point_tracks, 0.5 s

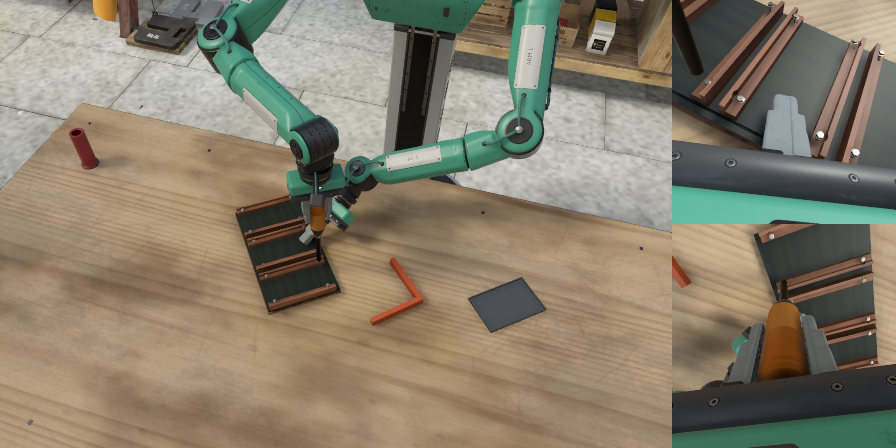R -40 -20 1210, 0 64 77, -97 17 -14, 33. L -74 35 1387, -66 75 4, -64 -59 49, 0. Base. Camera 1122, 0 -64 -77
0: (314.6, 173.6, 1.118)
1: (328.3, 211.5, 1.214)
2: (304.0, 215.7, 1.206)
10: (337.3, 200.4, 1.382)
11: (302.2, 235.1, 1.391)
12: (307.3, 240.0, 1.382)
base: (0.000, 0.000, 0.000)

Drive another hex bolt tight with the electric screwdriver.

0: (326.1, 190.8, 1.078)
1: (337.0, 229.0, 1.173)
2: (316.6, 232.6, 1.167)
10: (337.9, 203.0, 1.388)
11: (303.2, 237.5, 1.400)
12: (309.0, 243.2, 1.389)
